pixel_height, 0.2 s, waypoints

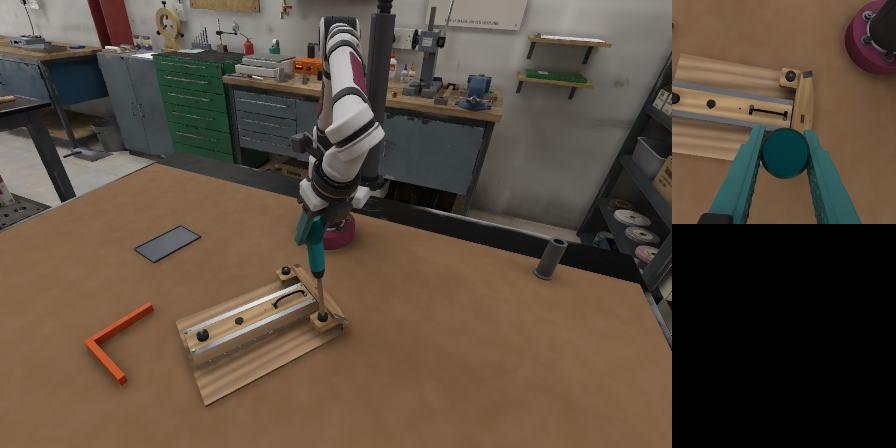R -31 354 501, -24 89 37, 79 -4 61, 34. Camera 599, 2 55 83, 100 -4 0

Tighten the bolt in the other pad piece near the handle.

R315234249504500506491
